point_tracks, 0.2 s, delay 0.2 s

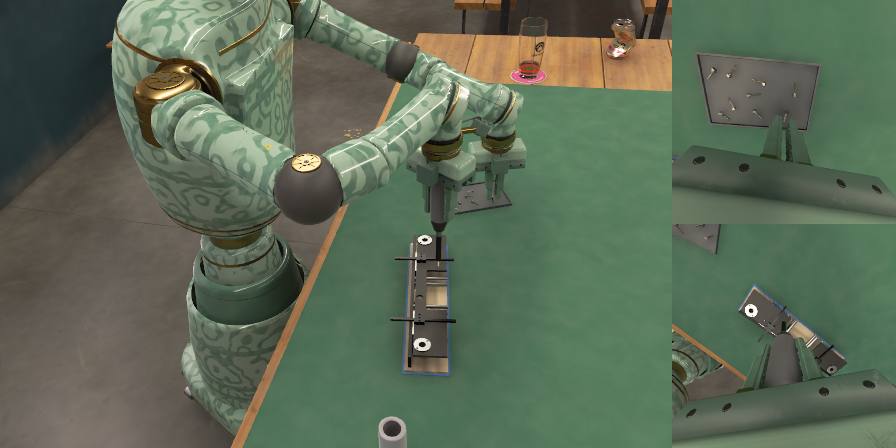R 182 -26 1113, 8 78 62, 70 40 -60, 33. L 342 -68 1374, 9 78 62, 100 -8 -4, 7. Base. Camera 856, -9 -78 -62
0: (439.7, 150.0, 1.040)
1: (426.6, 202.6, 1.129)
2: (450.4, 214.1, 1.098)
10: (496.2, 144.2, 1.300)
11: (498.6, 191.2, 1.374)
12: (485.9, 192.2, 1.375)
base: (0.000, 0.000, 0.000)

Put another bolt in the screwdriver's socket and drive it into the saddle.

0: (440.1, 151.0, 1.041)
1: (433.9, 206.7, 1.121)
2: (443.3, 211.3, 1.109)
10: (496.2, 144.2, 1.300)
11: (498.9, 191.1, 1.374)
12: (485.6, 192.1, 1.375)
